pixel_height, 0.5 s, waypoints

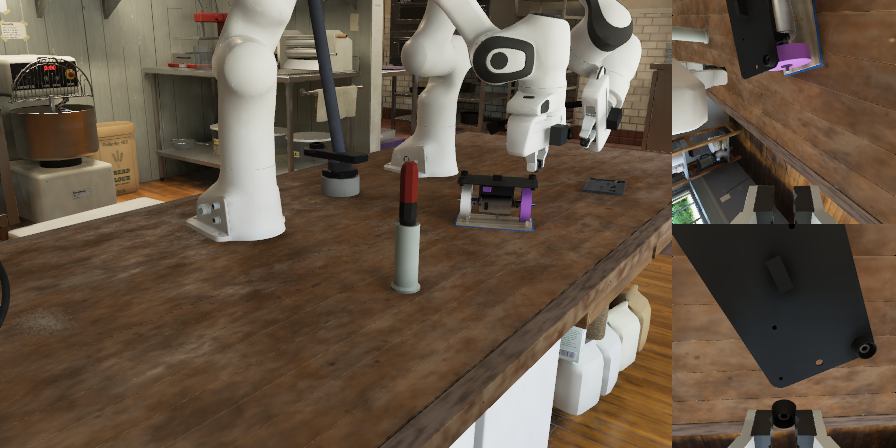R 403 254 1193, 3 100 4, 65 -5 75, 14. L 544 221 1307, -47 69 -55, 35 72 60, 11. Camera 396, 0 30 95, 100 0 0

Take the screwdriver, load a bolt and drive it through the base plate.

R533170126496500503486 L590140163493553450500
